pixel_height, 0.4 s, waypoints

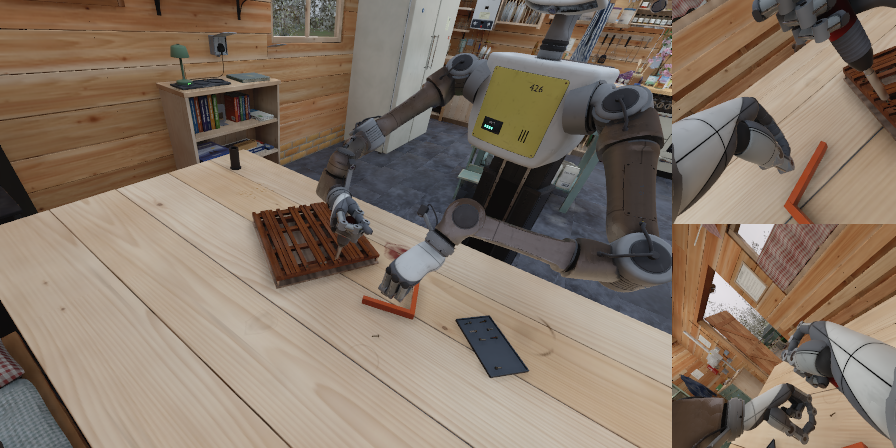R 123 378 527, 79 8 -61, -60 -12 -79, 0, tips 25 82 121, 25 85 103, 6 46 78, -12 38 72. L 175 521 487, -12 99 8, 78 4 62, 0, tips 19 -46 122, 20 -56 124, 7 -47 74, -11 -45 66. Base. Camera 605, 5 57 82, 100 -9 0

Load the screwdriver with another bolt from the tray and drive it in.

R376232222500500501501t503515488i500494499m500501497r500502496 L390291084500500500501t501498499i500502499m500500500r500500499 B500500500
